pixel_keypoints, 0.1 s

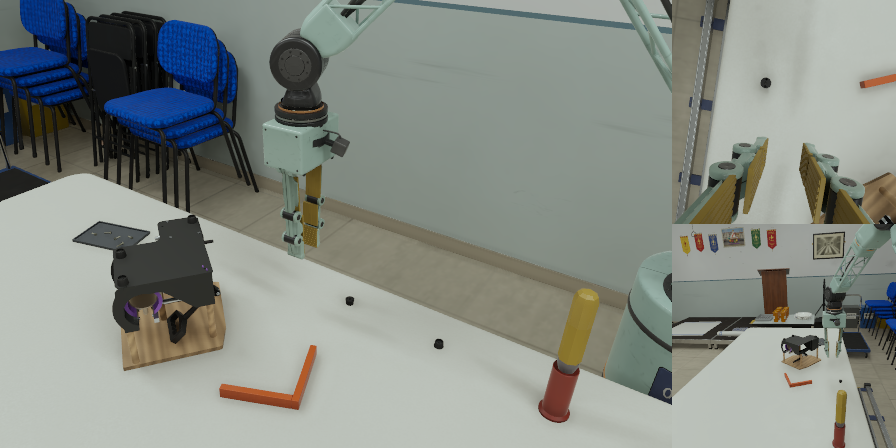R -61 30 1070, -1 87 49, -53 41 -74, 39. Base. Camera 1461, 2 -87 -49

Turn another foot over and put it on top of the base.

R477463531486534529469554531 B500500500
